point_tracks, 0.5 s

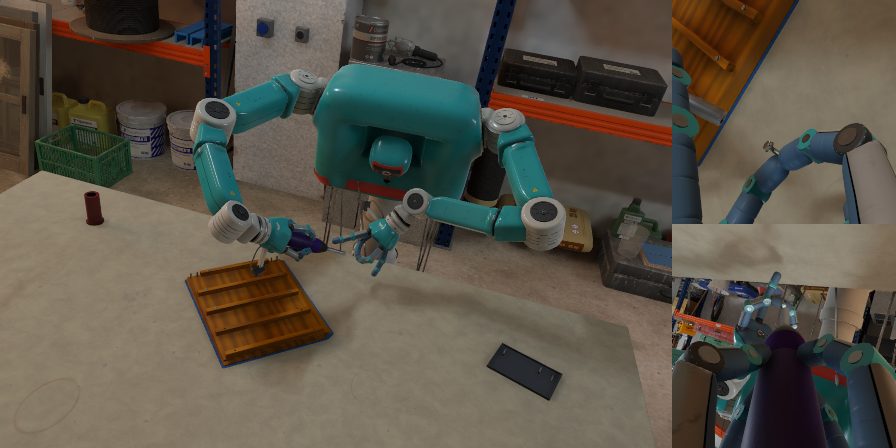R -73 43 1298, 67 22 71, -27 -82 51, 29, tips 0 -21 123, 21 0 122, 0 22 122, -21 0 122. L 52 88 1429, -72 65 24, -21 -54 81, 0, tips 0 5 111, 83 0 119, 0 -5 111, -75 0 122. Base. Camera 915, 12 -84 -53
0: (264.1, 230.8, 1.214)
1: (306.1, 250.5, 1.286)
2: (301.0, 233.0, 1.311)
3: (0.000, -0.021, 0.123)
4: (0.021, 0.000, 0.122)
5: (0.000, 0.022, 0.122)
6: (-0.021, 0.000, 0.122)
10: (390.2, 227.1, 1.400)
11: (354.2, 255.0, 1.437)
12: (356.1, 259.6, 1.421)
13: (0.000, 0.005, 0.111)
14: (0.083, 0.000, 0.119)
15: (0.000, -0.005, 0.111)
16: (-0.075, 0.000, 0.122)
base: (0.000, 0.000, 0.000)

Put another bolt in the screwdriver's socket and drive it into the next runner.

0: (274.8, 214.9, 1.227)
1: (311.5, 239.8, 1.301)
2: (310.9, 227.1, 1.318)
3: (0.001, 0.002, 0.110)
4: (-0.014, 0.000, 0.098)
5: (0.006, -0.011, 0.101)
6: (0.009, 0.001, 0.103)
10: (390.3, 227.0, 1.400)
11: (354.3, 254.9, 1.438)
12: (356.1, 259.6, 1.421)
13: (0.000, 0.002, 0.108)
14: (0.084, 0.000, 0.118)
15: (0.000, 0.001, 0.106)
16: (-0.076, 0.000, 0.122)
